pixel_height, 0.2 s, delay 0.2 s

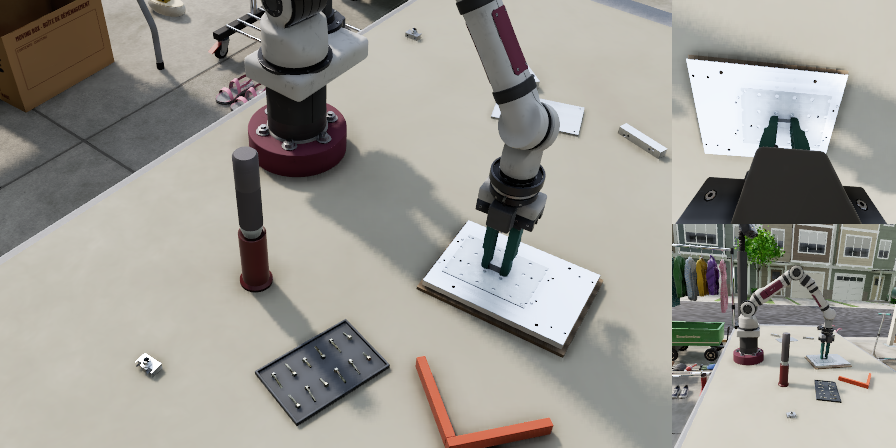R 238 787 749, 0 100 0, -84 0 54, 17. Camera 821, 1 69 72, 100 -1 0

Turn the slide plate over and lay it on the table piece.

R496263032500500500515
